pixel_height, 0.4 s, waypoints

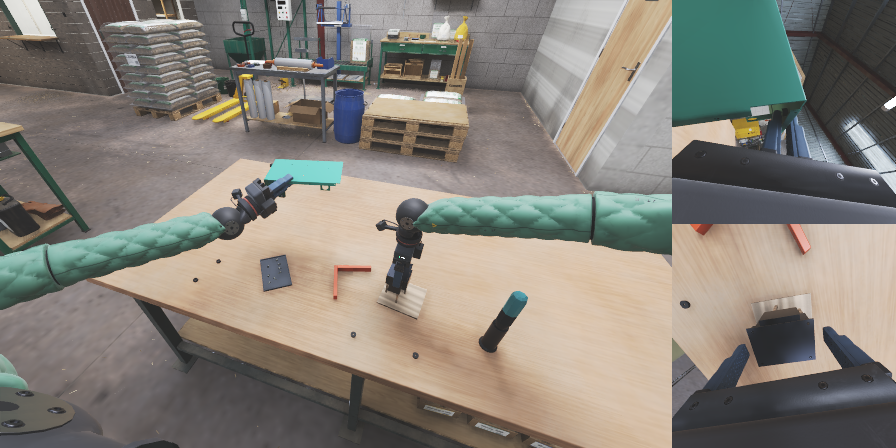R 198 642 570, 0 100 0, 40 0 92, 104. L -137 411 707, 73 -26 64, -3 -94 -35, 9. Base. Camera 762, 0 63 78, 100 0 0

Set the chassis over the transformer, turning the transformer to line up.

R404258161494462504506 L301198320501508500492 B500500500
